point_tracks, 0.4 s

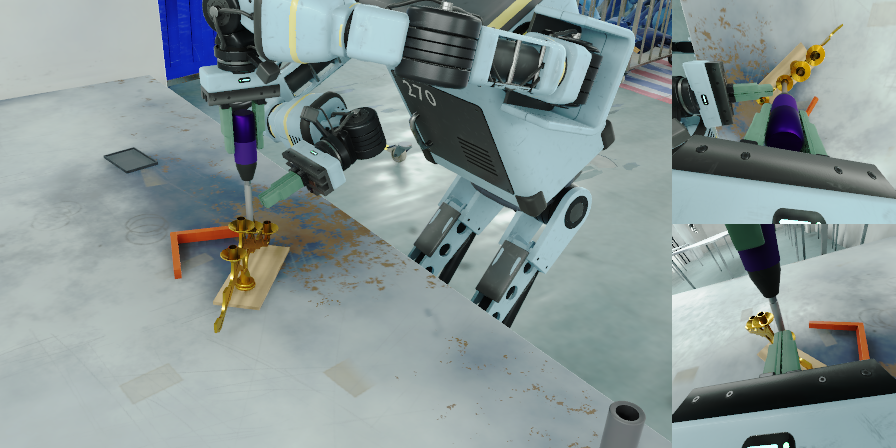R -112 -42 1211, -77 56 -32, -58 -39 71, 0. L -144 -128 1143, 0 88 47, -92 19 -35, 36. Base. Camera 1442, 1 -88 -48
0: (323.2, 159.1, 1.249)
1: (270.4, 199.6, 1.204)
2: (264.2, 195.2, 1.219)
10: (238.1, 65.8, 1.087)
11: (225.7, 144.1, 1.133)
12: (260.3, 138.6, 1.153)
base: (0.000, 0.000, 0.000)

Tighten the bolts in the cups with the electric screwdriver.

0: (323.0, 159.3, 1.249)
1: (271.0, 200.5, 1.202)
2: (263.2, 194.9, 1.220)
10: (237.5, 66.0, 1.087)
11: (236.7, 142.4, 1.140)
12: (249.2, 140.5, 1.147)
